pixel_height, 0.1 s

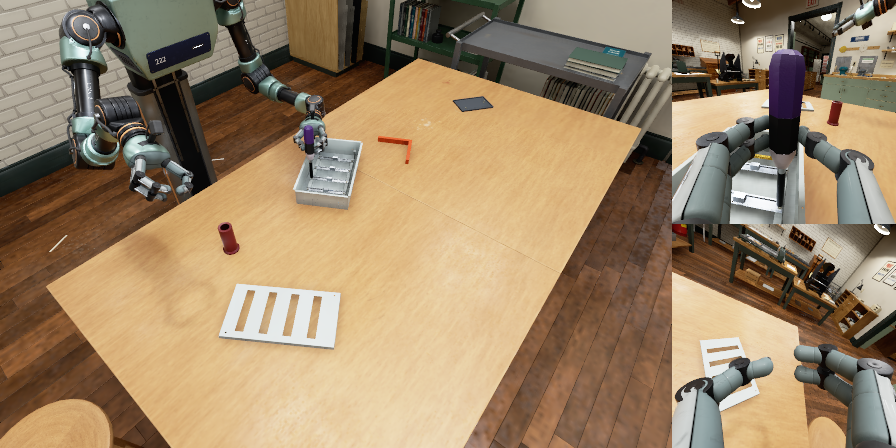R -324 512 571, 61 36 -71, -52 -49 -70, 20, tips 0 -19 129, 12 18 131, -12 18 131. L -92 739 1057, -4 4 -100, -100 0 4, 24, tips 0 21 145, 12 -21 147, -12 -21 146. Base. Camera 877, -1 72 69, 100 1 0

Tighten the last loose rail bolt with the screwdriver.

R174194365500500500500t500501500i500500500m500500500 L309145142500500500485t500476490i500519493m500517494 B500500500
